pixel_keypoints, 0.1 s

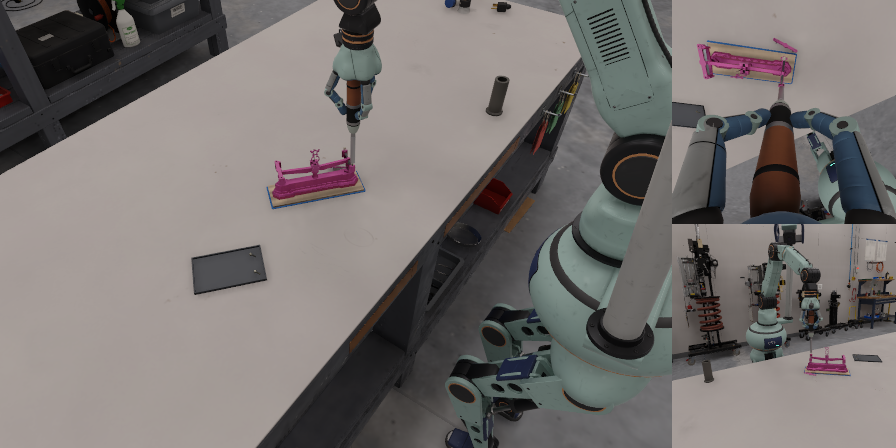R 43 -239 1058, 1 68 73, 99 8 -10, 23, tips 0 -25 144, 15 7 142, -15 7 143. Base. Camera 836, -1 -69 -73

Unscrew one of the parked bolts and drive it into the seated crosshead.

R520248498513327497525328499t499528484i485487488m520480482 B500500500
